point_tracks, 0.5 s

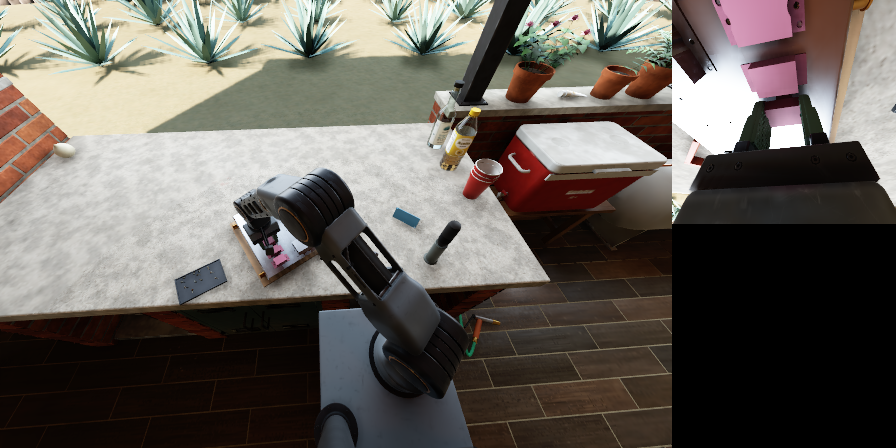R -236 58 777, 0 58 81, -80 48 -35, 36. Base. Head -4 54. Camera 716, 0 -59 -81
0: (257.3, 219.1, 0.679)
1: (274.4, 235.7, 0.786)
2: (259.6, 244.0, 0.767)
base: (0.000, 0.000, 0.000)
head: (-0.069, 0.943)

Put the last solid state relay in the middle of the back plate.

0: (257.5, 219.1, 0.683)
1: (273.3, 236.8, 0.788)
2: (260.8, 243.2, 0.772)
head: (-0.071, 0.943)
